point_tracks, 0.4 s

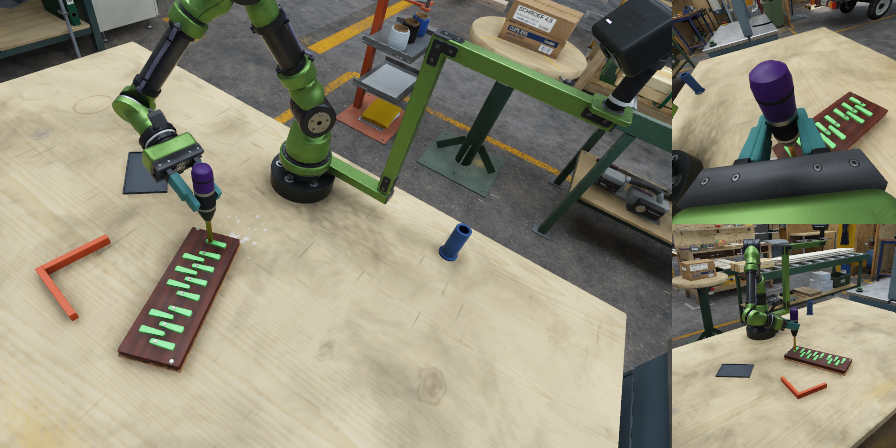R -247 -50 709, 61 79 -1, -65 49 -58, 37. Camera 1460, 18 -64 -74
0: (165.0, 146.2, 0.711)
1: (216.2, 189.9, 0.726)
2: (190.3, 203.6, 0.693)

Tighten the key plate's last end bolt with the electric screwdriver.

0: (173.6, 143.6, 0.720)
1: (214.1, 192.4, 0.722)
2: (205.1, 196.5, 0.709)
